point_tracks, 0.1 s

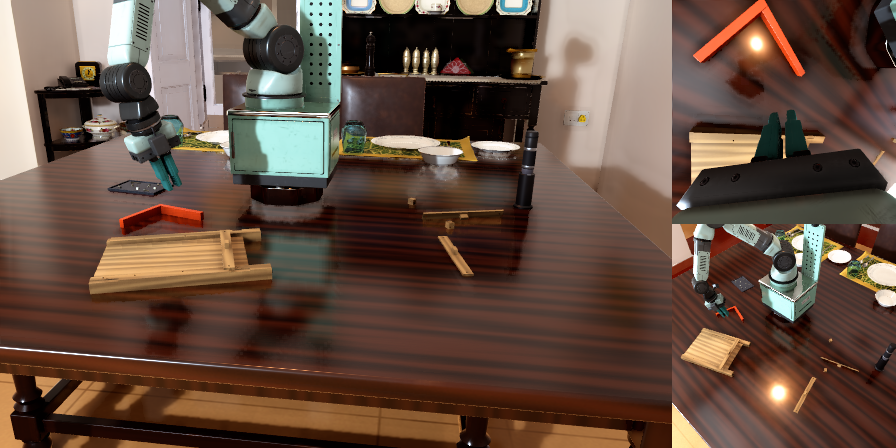R -354 -90 1206, 25 83 50, 74 -50 45, 11. Camera 429, 1 -94 -33
0: (147.0, 130.3, 1.145)
1: (164.0, 184.5, 1.199)
2: (176.6, 177.8, 1.213)

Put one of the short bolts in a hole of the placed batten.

0: (136.2, 126.4, 1.190)
1: (155.7, 179.0, 1.238)
2: (167.3, 172.2, 1.253)
